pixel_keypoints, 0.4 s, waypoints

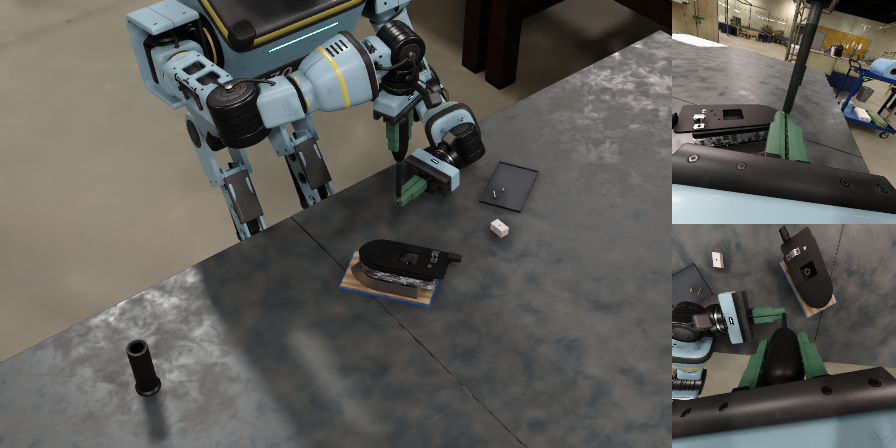R 123 -164 1785, 4 73 68, -58 57 -58, 35. L 135 -52 1899, -69 58 -44, -72 -46 52, 2. Base. Camera 2164, -4 -72 -69

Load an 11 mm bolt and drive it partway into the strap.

R562297502565370496560378507 L601410499561456498567461500 B500500500
